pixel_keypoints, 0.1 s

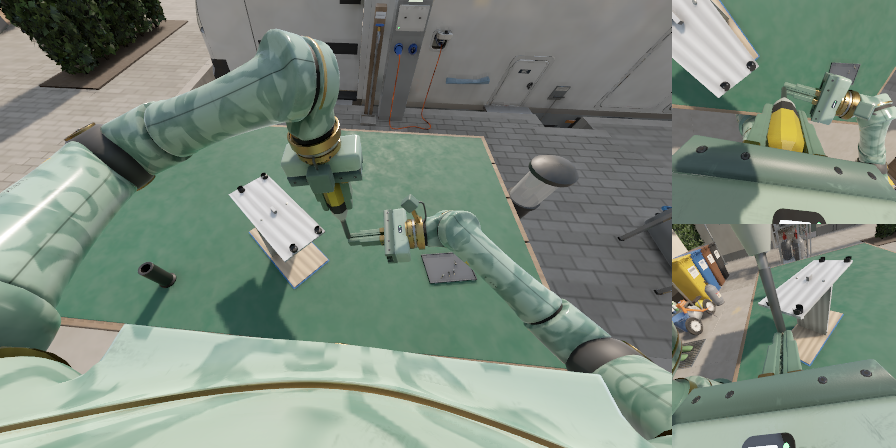R 41 36 519, -94 11 33, 9 -84 54, 2. L 2 -40 409, 21 54 82, 97 -5 -22, 33. Base. Head 5 57. Camera 676, 0 -55 -84

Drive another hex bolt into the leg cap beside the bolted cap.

R570514497517525499517516492 L482390508505468515495469498 B500500500
